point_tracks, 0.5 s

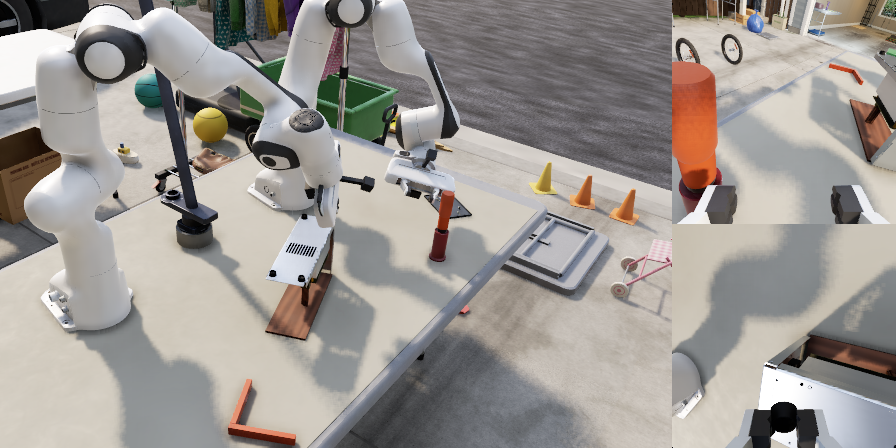R -4 -47 1524, 21 59 78, -9 81 -59, 14. L 231 -80 1754, -11 68 -73, -96 -26 -9, 56. Camera 1012, 6 -85 -53
0: (322.2, 170.4, 1.430)
1: (334.1, 197.6, 1.534)
2: (332.7, 208.9, 1.514)
10: (419.2, 167.3, 1.842)
11: (405.4, 190.3, 1.751)
12: (431.7, 197.5, 1.758)

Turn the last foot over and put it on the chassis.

0: (330.5, 160.7, 1.492)
1: (330.7, 200.7, 1.571)
2: (329.7, 205.4, 1.554)
10: (433.5, 178.3, 1.864)
11: (426.3, 204.6, 1.773)
12: (453.2, 205.5, 1.778)
